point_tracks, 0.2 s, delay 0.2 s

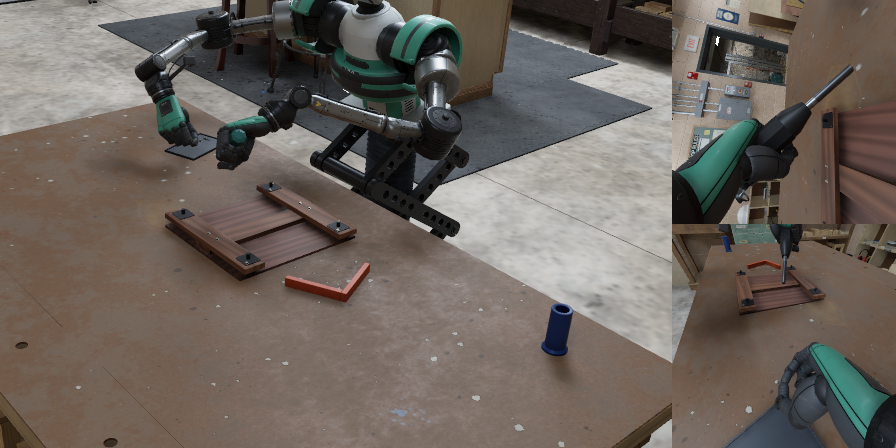R -354 -204 2288, 48 69 54, 7 59 -81, 0, tips 18 40 106, 19 53 107, 7 44 65, -10 42 57, -21 41 52. L -233 -109 1908, -25 94 -21, 97 26 0, 0, tips 37 -65 102, 19 -35 72, 5 -34 71, -9 -29 69, -21 -28 67. Base. Camera 1714, 5 -88 -47
0: (168.5, 106.9, 2.222)
1: (195.9, 140.9, 2.296)
2: (195.5, 144.9, 2.279)
3: (0.018, 0.040, 0.106)
4: (0.019, 0.053, 0.107)
5: (0.007, 0.044, 0.065)
6: (-0.010, 0.042, 0.057)
7: (-0.021, 0.041, 0.052)
10: (240.7, 119.4, 1.934)
11: (229.7, 172.6, 1.908)
12: (220.5, 170.2, 1.908)
13: (0.037, -0.065, 0.102)
14: (0.019, -0.035, 0.072)
15: (0.005, -0.034, 0.071)
16: (-0.009, -0.029, 0.069)
17: (-0.021, -0.028, 0.067)
base: (0.000, 0.000, 0.000)

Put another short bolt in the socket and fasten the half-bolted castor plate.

0: (166.9, 107.9, 2.215)
1: (199.1, 139.7, 2.283)
2: (197.6, 144.3, 2.267)
3: (0.018, 0.044, 0.104)
4: (0.020, 0.049, 0.105)
5: (0.007, 0.044, 0.064)
6: (-0.010, 0.042, 0.058)
10: (230.9, 106.4, 1.995)
11: (217.3, 158.8, 1.989)
12: (208.7, 155.9, 1.989)
13: (0.035, -0.072, 0.098)
14: (0.021, -0.044, 0.052)
15: (0.005, -0.045, 0.054)
16: (-0.010, -0.040, 0.051)
17: (-0.023, -0.041, 0.047)
